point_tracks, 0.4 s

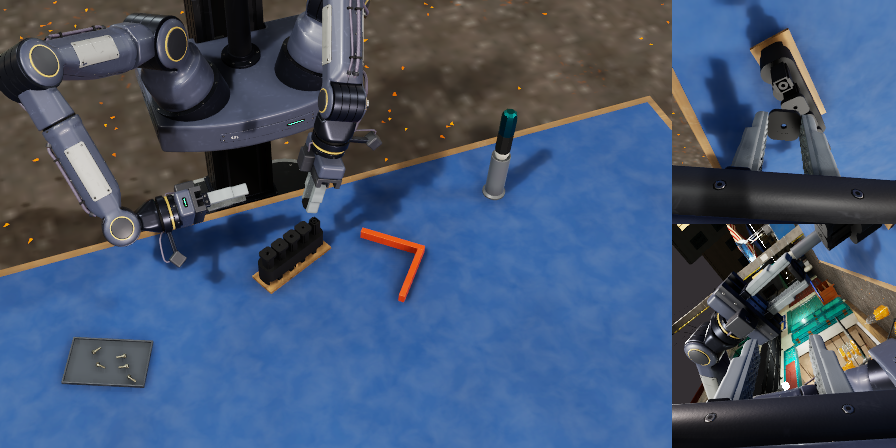R -178 -56 1727, 93 -27 24, -19 19 96, 42. L -48 -44 1766, -27 76 59, 24 65 -72, 27. Base. Camera 1469, 1 -64 -77
0: (175.8, 209.9, 1.699)
1: (240.3, 188.7, 1.697)
2: (237.3, 196.2, 1.757)
10: (326.2, 148.5, 1.695)
11: (312.5, 207.5, 1.749)
12: (307.1, 191.9, 1.783)
base: (0.000, 0.000, 0.000)

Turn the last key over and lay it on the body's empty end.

0: (175.7, 209.8, 1.699)
1: (240.2, 188.7, 1.697)
2: (237.2, 196.3, 1.757)
10: (315.5, 153.6, 1.695)
11: (315.3, 206.7, 1.769)
12: (309.0, 200.8, 1.780)
